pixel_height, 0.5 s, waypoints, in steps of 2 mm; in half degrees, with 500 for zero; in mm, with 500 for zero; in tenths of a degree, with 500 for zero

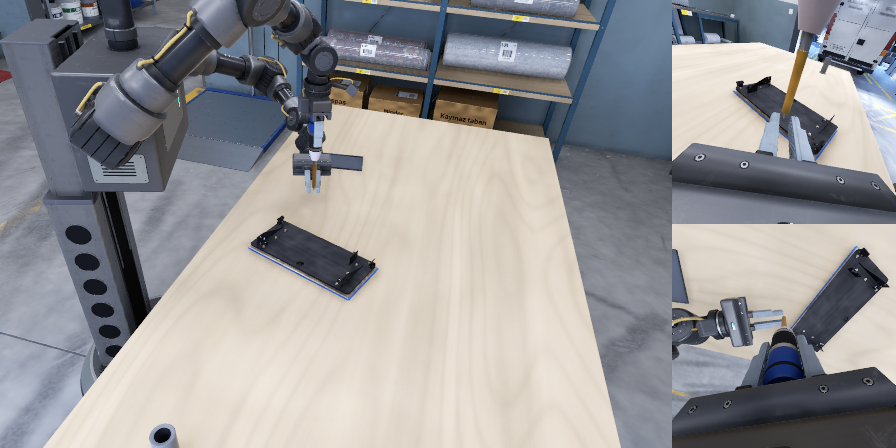R -19 551 1125, 0 100 1, 25 1 -97, 35. L -22 709 1139, 9 22 -97, -100 0 -9, 14. Base. Camera 1575, 3 59 81, 100 -6 0

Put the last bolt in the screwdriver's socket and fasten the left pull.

R282159491499500500490 L301160445551500505500 B500500500
